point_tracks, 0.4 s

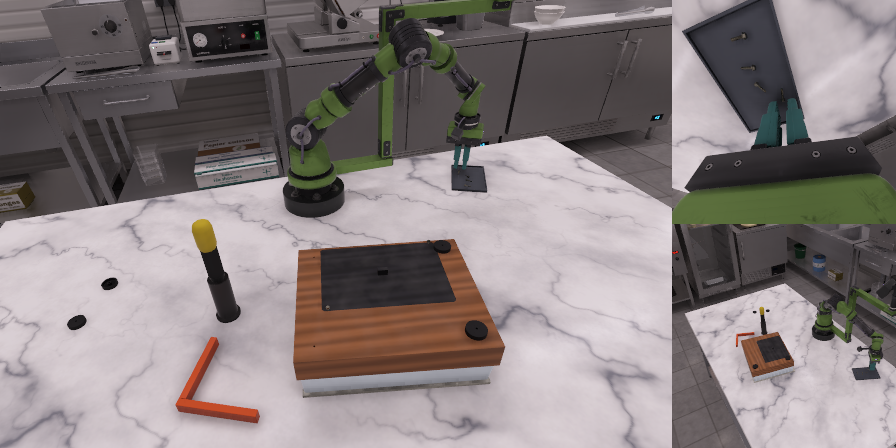R 374 -182 1190, 6 80 60, -94 -16 31, 13. Camera 592, -5 -81 -58
0: (465.1, 124.6, 1.118)
1: (465.2, 163.2, 1.185)
2: (453.8, 161.9, 1.195)

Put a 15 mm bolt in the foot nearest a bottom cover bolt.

0: (464.9, 126.5, 1.122)
1: (464.9, 165.0, 1.188)
2: (453.7, 163.4, 1.199)
